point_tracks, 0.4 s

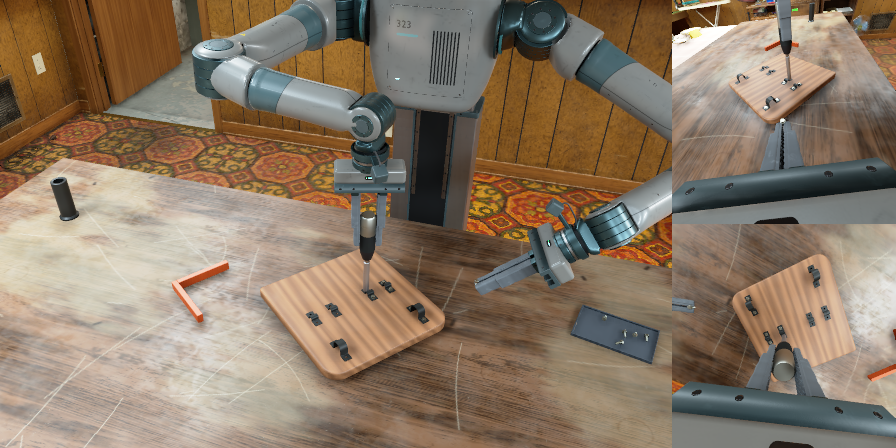R 62 27 1181, 1 82 58, -100 0 1, 31. L 290 122 1185, -79 46 40, 8 -57 82, 3. Base. Camera 857, -1 -82 -57
0: (368.1, 184.9, 1.112)
1: (379.6, 236.8, 1.181)
2: (353.5, 236.8, 1.182)
10: (538.2, 258.3, 1.136)
11: (481.2, 280.9, 1.194)
12: (482.5, 288.4, 1.175)
base: (0.000, 0.000, 0.000)

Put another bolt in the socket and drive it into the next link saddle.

0: (367.9, 186.7, 1.115)
1: (377.1, 238.5, 1.184)
2: (355.8, 238.6, 1.184)
10: (538.2, 258.4, 1.136)
11: (481.2, 281.3, 1.193)
12: (482.4, 288.1, 1.176)
